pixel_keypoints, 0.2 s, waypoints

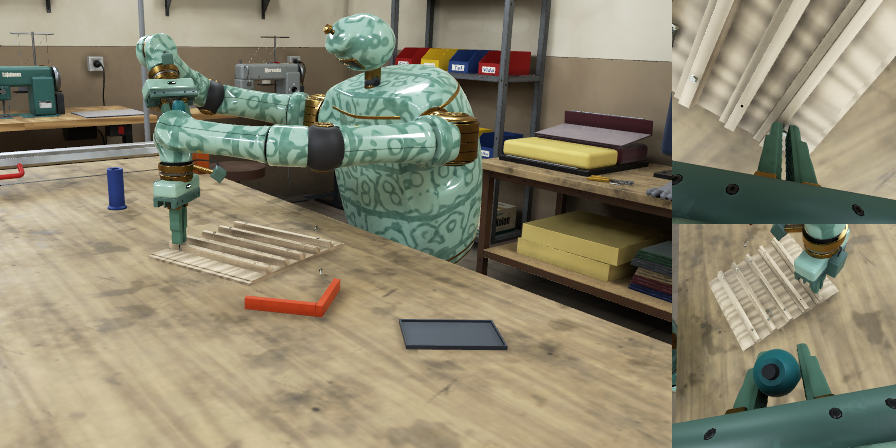R -346 -212 1557, 34 90 -26, -82 14 -56, 29. L -317 26 1401, -2 96 27, -25 26 -93, 6. Base. Camera 439, 2 -96 -26

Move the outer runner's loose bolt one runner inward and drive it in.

R331289500350357495342358505 L341431500341519502346516498 B500500500
